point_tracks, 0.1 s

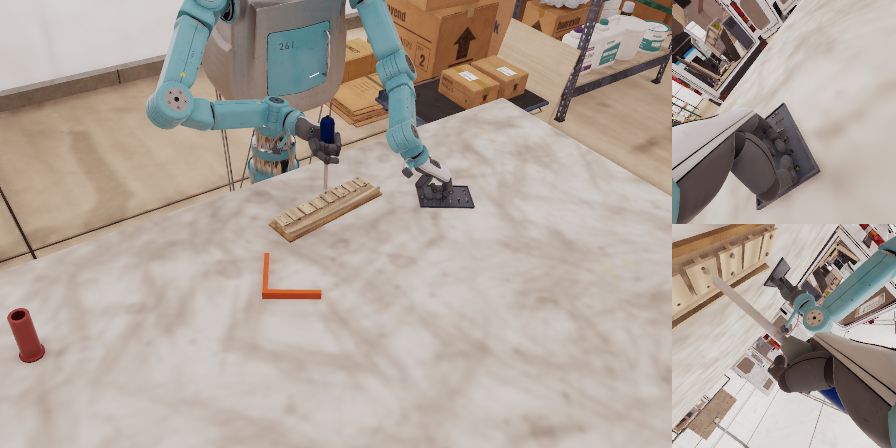R -9 -161 1575, 26 66 -70, 96 -12 25, 0, tips 37 63 103, 20 34 73, 5 33 72. L 263 -65 1764, -6 77 64, -99 4 -14, 0, tips 17 -36 106, 19 -58 107, 6 -43 74. Base. Camera 1060, 6 -77 -64
0: (319.2, 129.2, 1.659)
1: (327.4, 157.3, 1.573)
2: (335.3, 156.6, 1.578)
3: (0.037, 0.063, 0.103)
4: (0.020, 0.034, 0.073)
5: (0.005, 0.033, 0.072)
10: (438.6, 162.7, 1.687)
11: (428.0, 199.3, 1.762)
12: (435.1, 199.0, 1.765)
13: (0.017, -0.036, 0.106)
14: (0.019, -0.058, 0.107)
15: (0.006, -0.043, 0.074)
base: (0.000, 0.000, 0.000)

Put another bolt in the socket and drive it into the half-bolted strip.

0: (319.2, 128.9, 1.659)
1: (327.5, 157.3, 1.573)
2: (335.4, 156.5, 1.578)
3: (0.035, 0.066, 0.102)
4: (0.021, 0.047, 0.056)
5: (0.005, 0.044, 0.056)
10: (438.7, 163.4, 1.688)
11: (427.9, 199.8, 1.763)
12: (435.0, 199.6, 1.766)
14: (0.019, -0.058, 0.108)
15: (0.006, -0.043, 0.073)
